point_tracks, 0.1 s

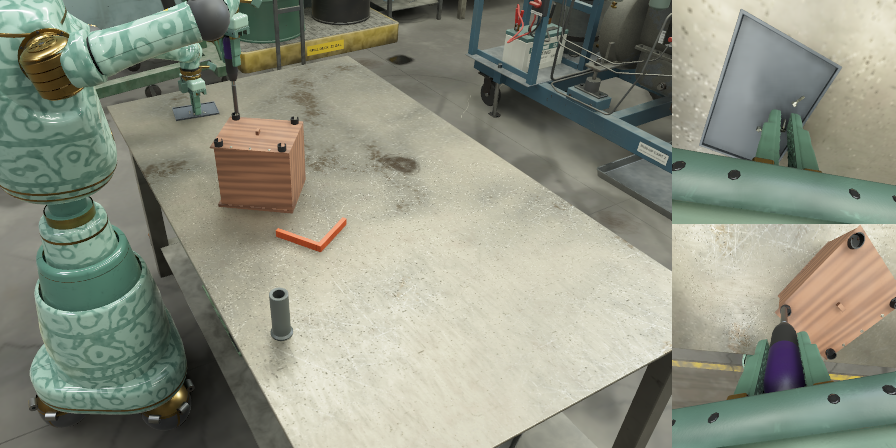R -271 -426 1591, 0 81 59, 74 39 -54, 30. L -476 -389 2105, 1 81 59, 55 49 -68, 9. Base. Camera 1711, -1 -80 -59
0: (225.3, 11.4, 1.521)
1: (224.0, 56.0, 1.605)
2: (236.7, 60.8, 1.578)
10: (190.7, 76.0, 2.034)
11: (197.6, 110.8, 2.095)
12: (194.1, 107.7, 2.115)
base: (0.000, 0.000, 0.000)

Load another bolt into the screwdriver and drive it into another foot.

0: (225.1, 11.4, 1.521)
1: (227.6, 57.4, 1.597)
2: (232.6, 59.3, 1.586)
10: (190.6, 75.9, 2.034)
11: (197.5, 110.7, 2.095)
12: (194.0, 107.5, 2.115)
